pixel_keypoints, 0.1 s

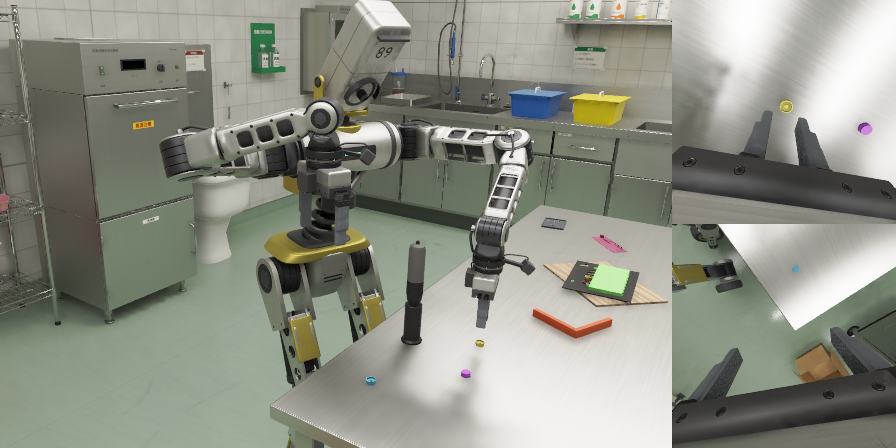R -25 9 1110, -2 95 31, 55 28 -79, 110. L 330 214 1350, -2 95 32, -35 29 -89, 30. Base. Camera 1443, 2 -95 -31

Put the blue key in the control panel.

R487411500 L648572503643653502645638502 B500500500
